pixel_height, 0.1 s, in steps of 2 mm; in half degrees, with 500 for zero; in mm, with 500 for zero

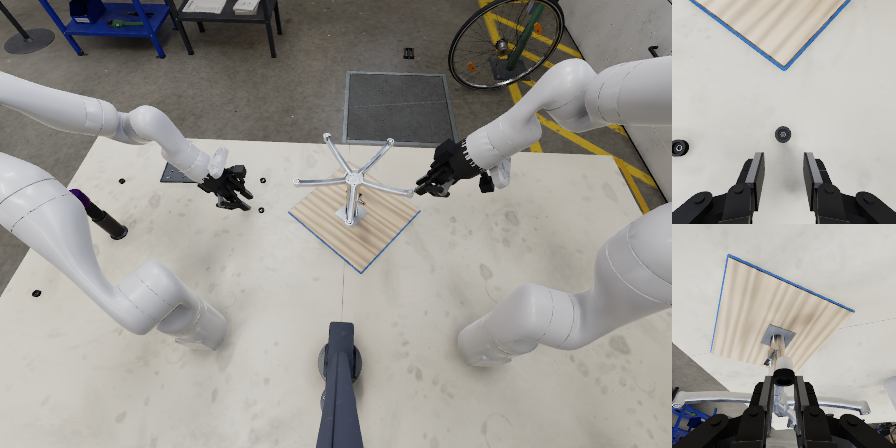R 204 572 443, -47 87 15, -31 0 -95, 17. L -266 751 526, 50 87 -3, -5 0 -100, 33. Camera 1570, 0 86 51, 100 0 0

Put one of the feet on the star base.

R423183499500500500483 L243198409
